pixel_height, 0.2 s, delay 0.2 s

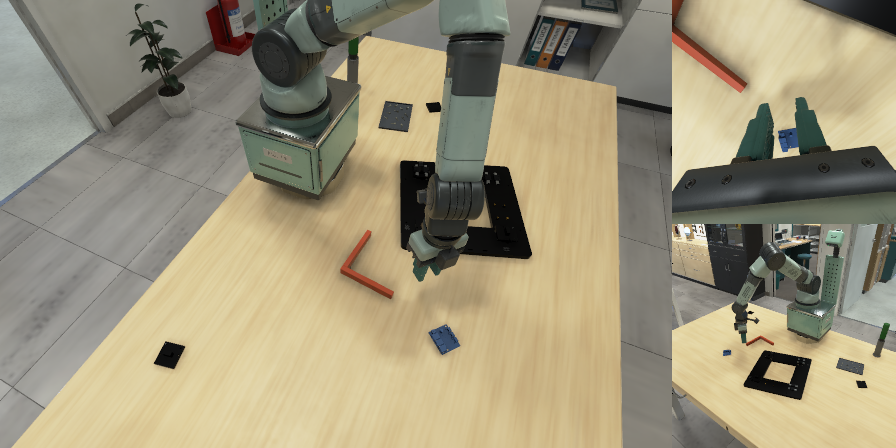R 180 646 379, 0 100 0, 93 0 37, 28. Camera 743, -1 79 61, 100 1 0

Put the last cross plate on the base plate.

R384288100500480501500
